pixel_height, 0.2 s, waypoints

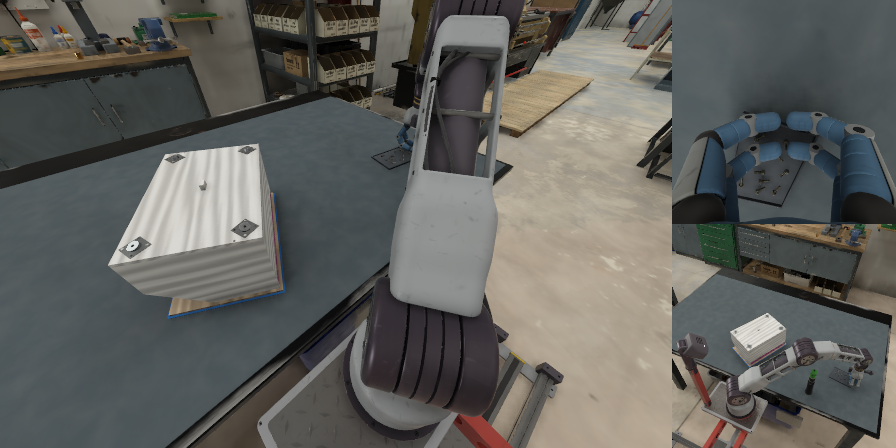R 275 411 779, 2 100 3, 79 0 -62, 5, tips 18 -10 130, 18 10 130, -18 11 130, -18 -11 131. Base. Camera 426, 0 72 70, 100 0 0

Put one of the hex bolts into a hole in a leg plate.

R410150010500501500501t500499501i500501500m500500500r500500500 B500500500
